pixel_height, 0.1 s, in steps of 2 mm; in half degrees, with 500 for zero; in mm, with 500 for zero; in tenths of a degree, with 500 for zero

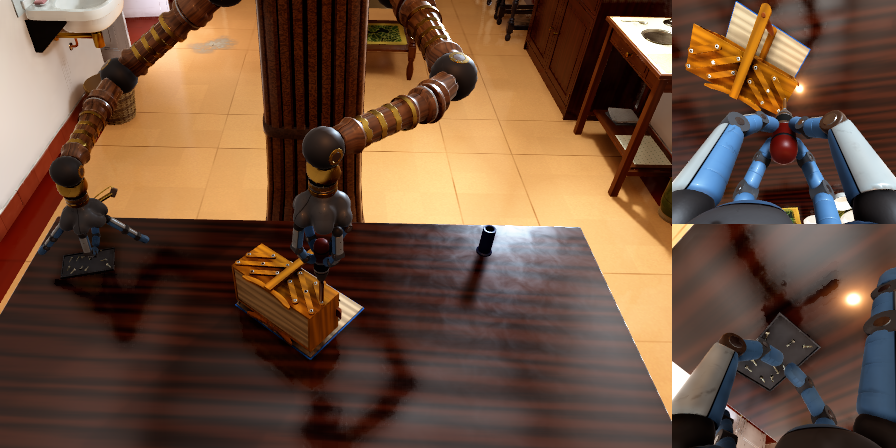R -688 1171 1204, 0 100 0, 18 0 -98, 10, tips 0 -15 163, 144 0 159, 0 15 163, -145 0 159. L -17 889 911, -1 100 1, 83 1 56, 28, tips 0 23 178, 23 -1 177, 1 -24 178, -25 -1 178. Base. Camera 1982, 1 66 75, 100 -2 0

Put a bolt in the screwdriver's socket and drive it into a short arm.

R095248405500500500501t500500500i502500498m500500500r498500498 L320252545500500500485t496475484i466500477m499543468r541497471 B500500500
